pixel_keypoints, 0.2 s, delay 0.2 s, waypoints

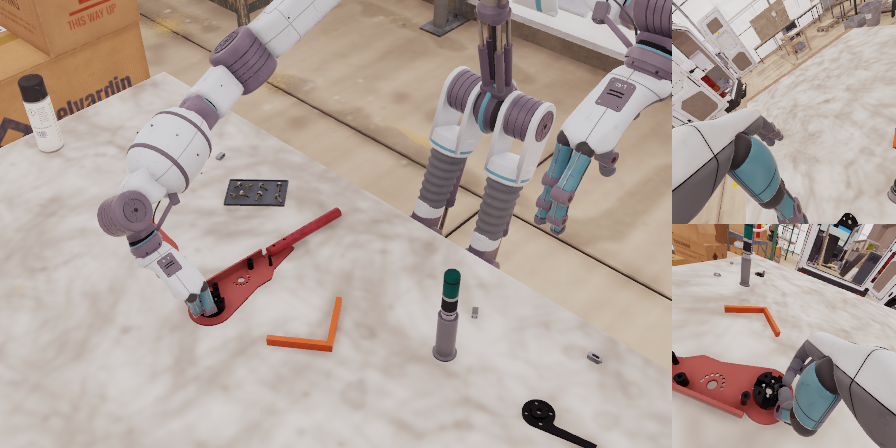R -279 168 1605, 16 61 77, 63 54 -56, 0, tips 25 45 133, 27 71 135, 9 56 79. L 320 -45 1028, 3 75 66, 71 -48 52, 119, tips 21 13 152, 30 -130 154, 6 -130 154. Base. Camera 1970, -3 -75 -66

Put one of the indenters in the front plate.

R346574502363618502368626502t500505497i501497497m500500501 L758333500768413500711485500 B500500500
